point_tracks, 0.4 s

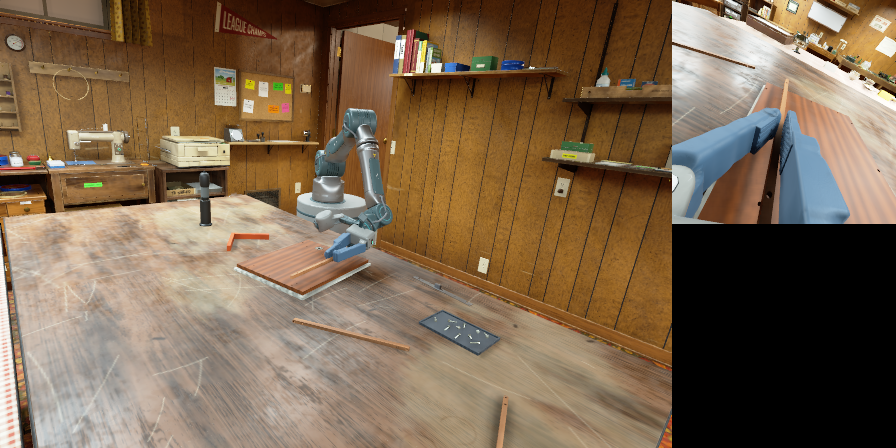R -16 90 1091, -62 45 -64, -79 -33 52, 6. Base. Camera 1213, 7 -96 -28
0: (353.9, 234.4, 1.168)
1: (333.1, 255.9, 1.084)
2: (326.0, 252.5, 1.098)
base: (0.000, 0.000, 0.000)

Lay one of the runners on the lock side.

0: (353.6, 238.6, 1.172)
1: (332.6, 260.2, 1.088)
2: (326.1, 257.0, 1.101)
